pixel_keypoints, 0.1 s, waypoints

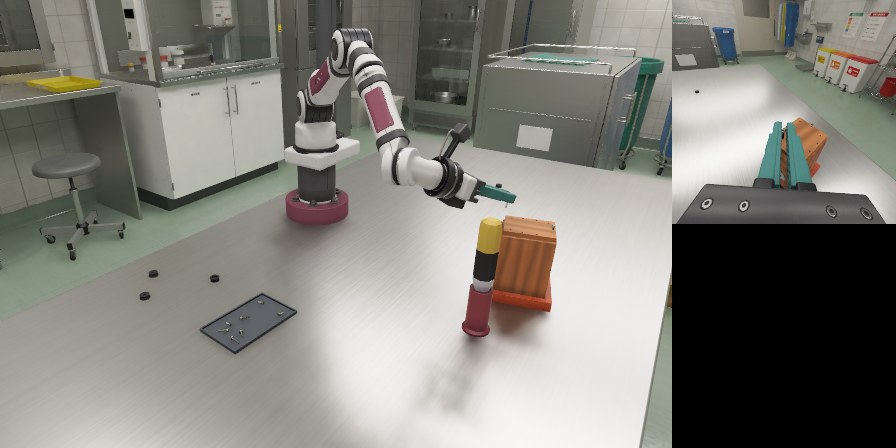R 313 -52 880, 86 16 48, 39 41 -83, 6. Camera 530, 0 -90 -43

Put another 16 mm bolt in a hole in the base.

R632445504678455495685461500
